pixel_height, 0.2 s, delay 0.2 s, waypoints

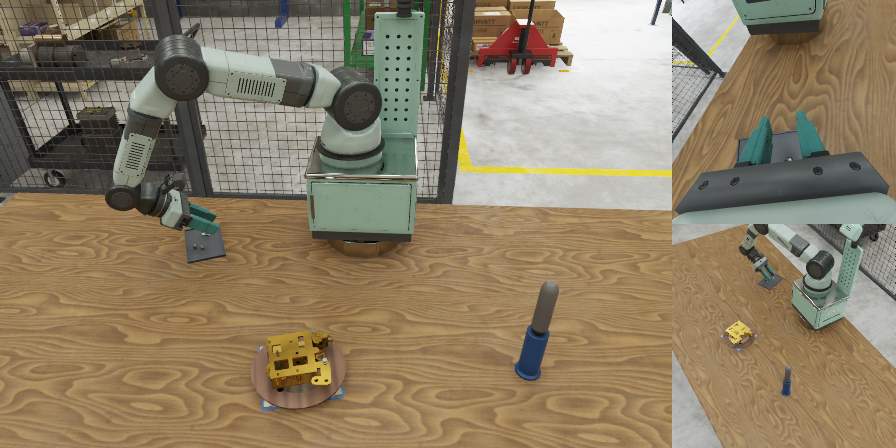R -334 717 1055, 73 62 28, 31 7 -95, 36. Camera 806, -2 57 82, 100 3 0

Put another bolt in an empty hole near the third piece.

R200218069498519480500
